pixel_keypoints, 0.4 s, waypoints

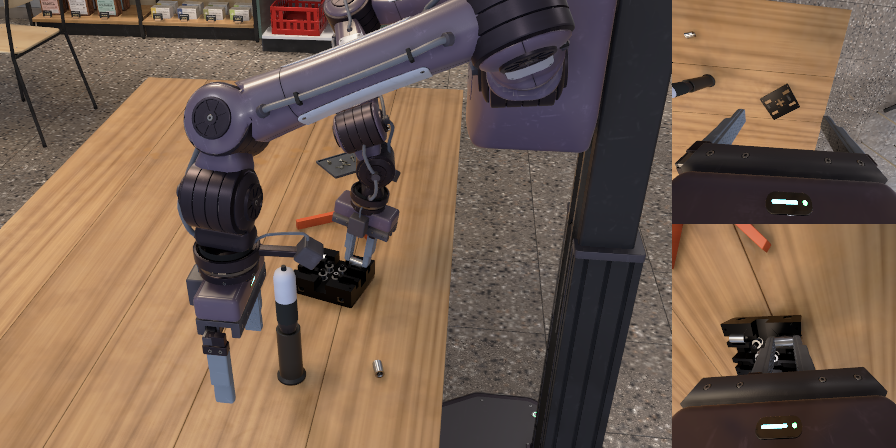R 42 61 1468, -13 80 59, 89 35 -28, 26. L -109 149 883, 3 84 54, -17 53 -83, 110. Base. Camera 896, -3 -84 -53

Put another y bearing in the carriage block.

R533470500518544498528550502 L393565500388753500418639500 B500500500
